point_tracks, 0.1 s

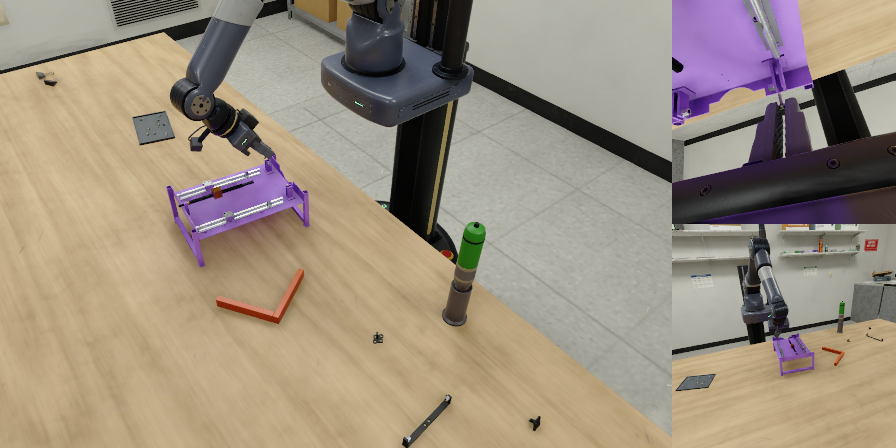R -157 -164 1233, 55 35 76, -50 -59 63, 6. Base. Camera 842, 1 -74 -67
0: (228.5, 124.2, 1.142)
1: (267.9, 153.1, 1.225)
2: (263.0, 147.3, 1.242)
base: (0.000, 0.000, 0.000)

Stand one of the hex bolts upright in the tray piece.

0: (229.5, 124.8, 1.145)
1: (268.2, 152.9, 1.230)
2: (264.4, 148.4, 1.243)
